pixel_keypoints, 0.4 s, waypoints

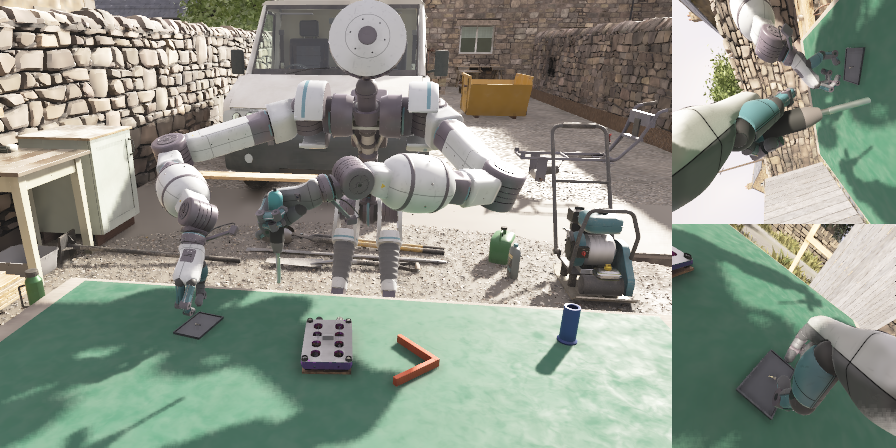R -366 223 1320, -1 96 29, -13 28 -95, 16, tips 24 33 133, 25 83 136, 9 55 93. L -170 20 1116, -53 61 -58, 82 22 -52, 0, tips 85 -118 97, 30 -39 89, 7 -40 73. Base. Camera 689, 0 -95 -33

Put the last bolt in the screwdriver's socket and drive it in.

R357574505362635499359640510t500510500i502491500m500500500 L453463500425513500418510500t498500500i501500493m500495498 B500500500
